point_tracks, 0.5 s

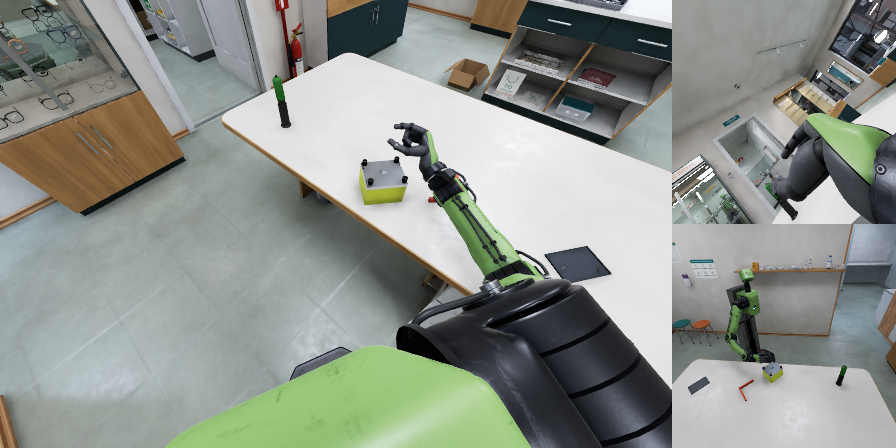R 168 -252 685, -92 -38 14, 40 -89 21, 20, tips 15 23 124, 15 71 126, 6 44 74, -10 40 66. Base. Head -22 56. Camera 1435, 0 -56 -83
0: (436.1, 147.8, 0.668)
1: (392.1, 139.3, 0.681)
2: (397.0, 127.9, 0.689)
3: (0.015, 0.023, 0.124)
4: (0.015, 0.071, 0.126)
5: (0.006, 0.044, 0.074)
6: (-0.010, 0.040, 0.066)
base: (0.000, 0.000, 0.000)
head: (-0.385, 0.977)

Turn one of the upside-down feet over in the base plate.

0: (446.3, 180.9, 0.726)
1: (405.5, 172.3, 0.744)
2: (409.4, 163.3, 0.760)
4: (0.014, 0.071, 0.125)
head: (-0.385, 0.975)
